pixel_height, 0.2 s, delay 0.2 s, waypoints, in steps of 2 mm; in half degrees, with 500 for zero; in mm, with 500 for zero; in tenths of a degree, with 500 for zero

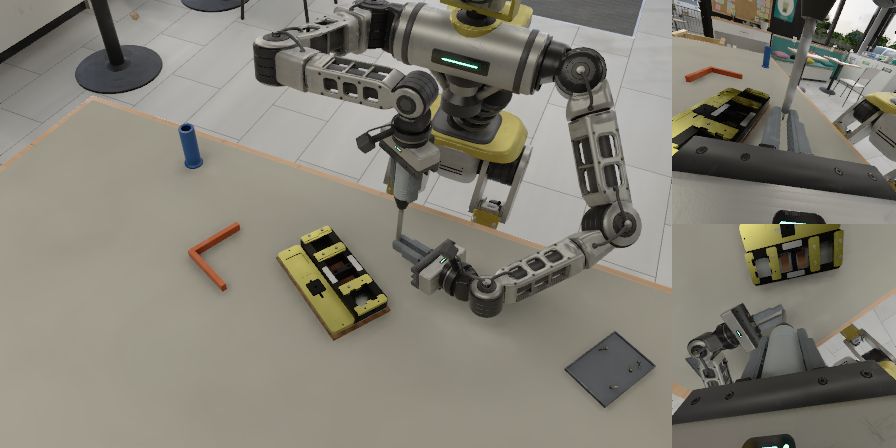R 127 783 813, 0 100 0, -55 0 83, 38. L 134 932 805, -68 12 72, 73 0 69, 10. Base. Camera 1799, 0 74 68, 100 0 0

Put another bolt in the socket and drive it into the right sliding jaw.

R403185511501500500490 L403245433499500500499 B500500500
